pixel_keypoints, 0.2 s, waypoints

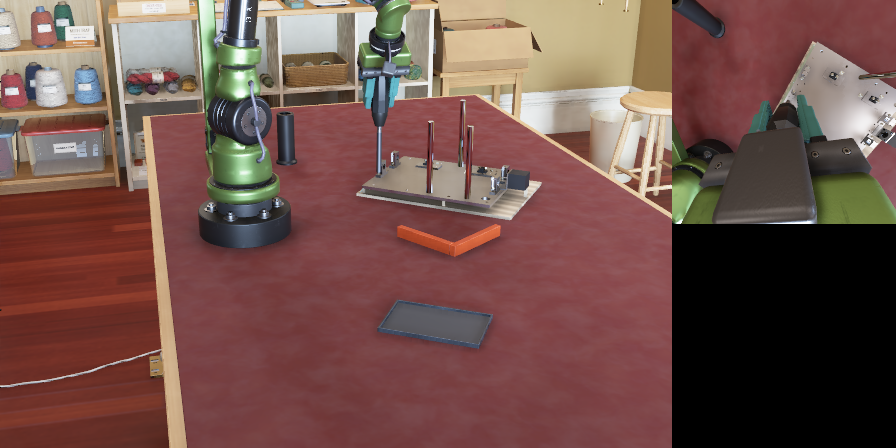R 86 -252 1794, -8 72 69, 98 -8 19, 37. Camera 617, -1 -93 -37

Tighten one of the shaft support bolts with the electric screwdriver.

R548239500532314501551313499
